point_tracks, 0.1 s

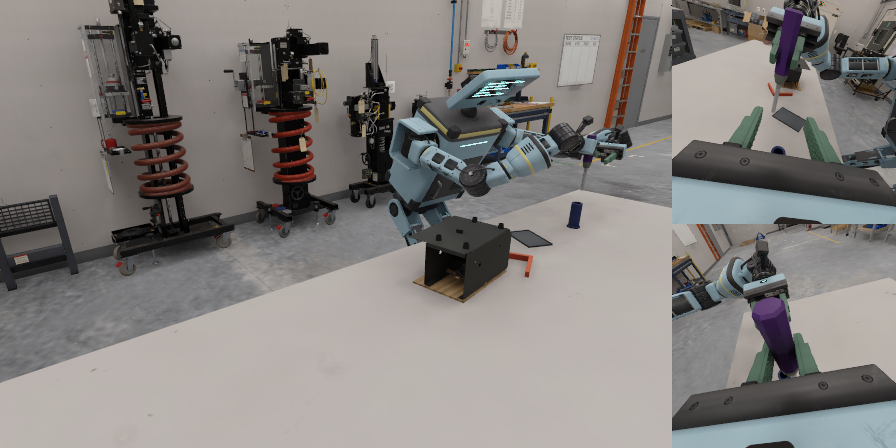R 920 -257 1496, 79 16 60, 55 27 -79, 27. L 1004 -246 1589, -76 46 -47, -61 -25 75, 58. Base. Camera 624, -4 -94 -35
0: (574.3, 143.1, 1.424)
1: (582.3, 151.2, 1.514)
2: (595.8, 153.0, 1.477)
10: (609.6, 147.5, 1.645)
11: (584.9, 157.6, 1.619)
12: (606.9, 160.4, 1.560)
base: (0.000, 0.000, 0.000)

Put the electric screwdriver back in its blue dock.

0: (569.3, 146.4, 1.471)
1: (584.1, 154.7, 1.542)
2: (589.3, 155.5, 1.525)
10: (612.6, 152.3, 1.672)
11: (588.9, 164.4, 1.646)
12: (611.4, 167.4, 1.588)
